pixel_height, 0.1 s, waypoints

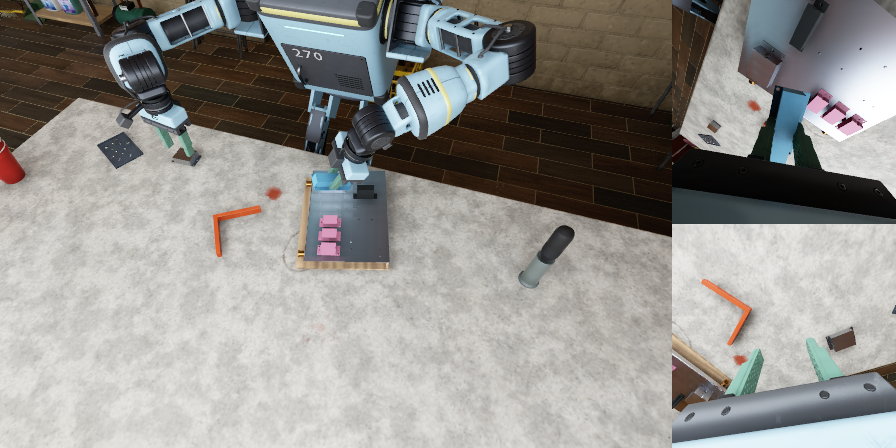R -421 657 735, 1 100 -1, -88 1 48, 60. L -29 694 645, -42 89 17, 22 28 -93, 24. Base. Camera 857, -3 81 59, 100 3 0

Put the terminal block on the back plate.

R178146200500500500500 L339184149481539497476 B500500500
